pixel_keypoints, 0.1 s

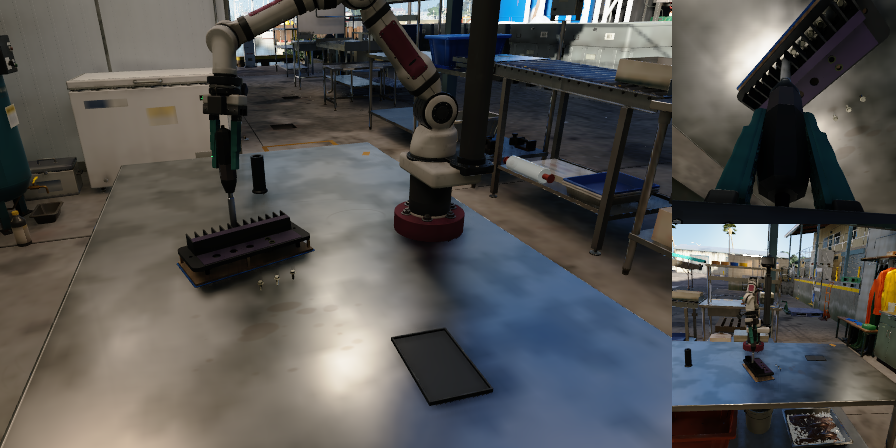R -230 -127 981, -4 97 23, 95 11 -29, 33. Camera 480, -2 -92 -40

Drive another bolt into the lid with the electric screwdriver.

R389321500386408496394409505
